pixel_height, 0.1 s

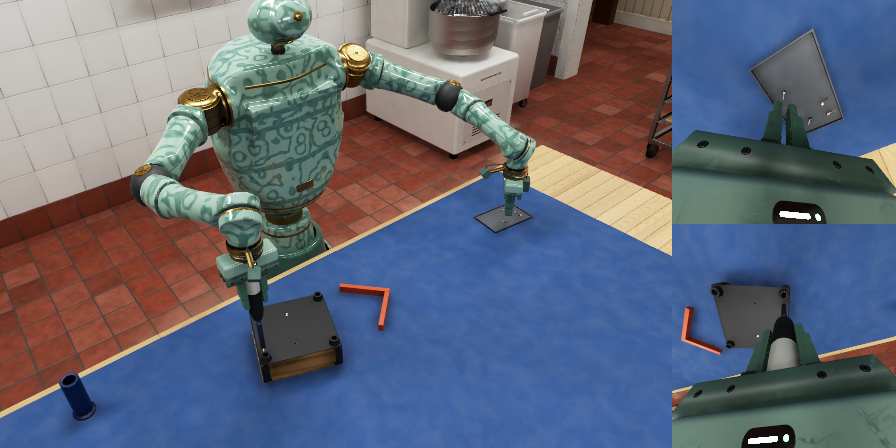R -203 781 832, 0 100 0, -85 0 -52, 30. L 467 960 1364, 0 100 0, 23 0 97, 7. Base. Camera 1008, -3 59 81, 100 5 0

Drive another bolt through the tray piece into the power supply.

R253300223500500500470 L508209048500500500501 B500500500
